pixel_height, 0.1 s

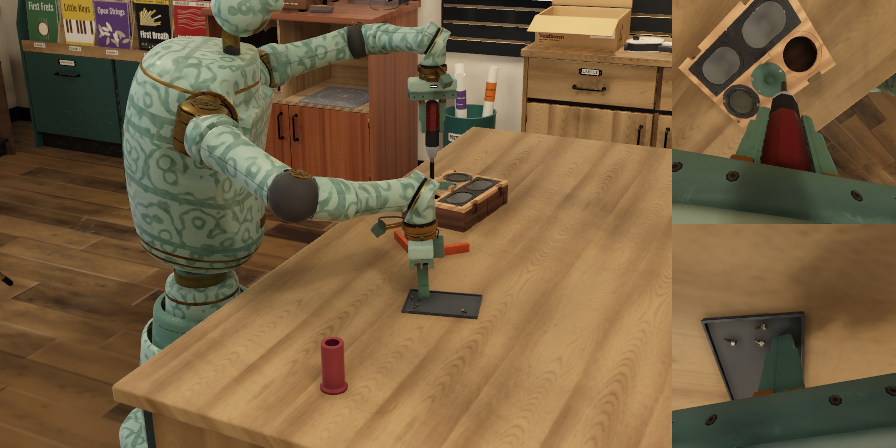R 149 839 1699, 6 100 0, 9 0 100, 0. L 211 642 2187, 0 100 1, -100 0 -6, 31. Base. Camera 855, -1 38 93, 100 3 0

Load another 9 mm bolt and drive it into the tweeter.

R423290015500500500500 L431126213500500500487 B500500500
